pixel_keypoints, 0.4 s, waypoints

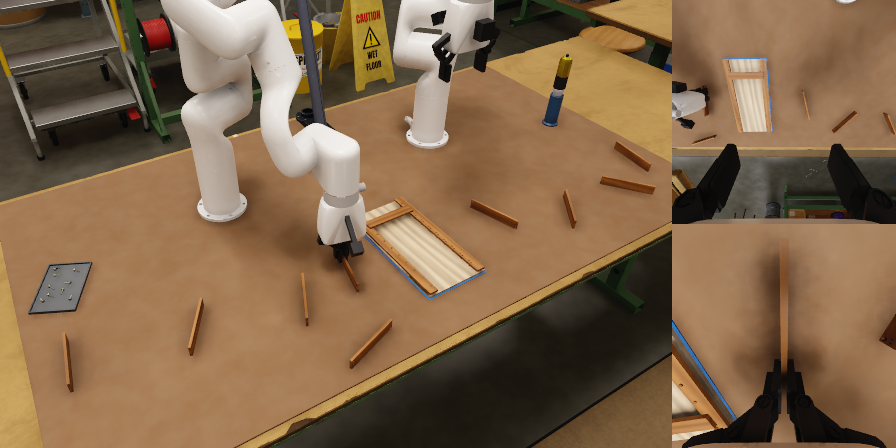R 12 60 1291, 1 77 63, -94 21 -25, 5. L 269 -328 1214, 0 77 63, 86 -32 39, 89. Camera 900, -1 -77 -64

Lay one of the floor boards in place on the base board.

R505452479509516479501519481 L633184500
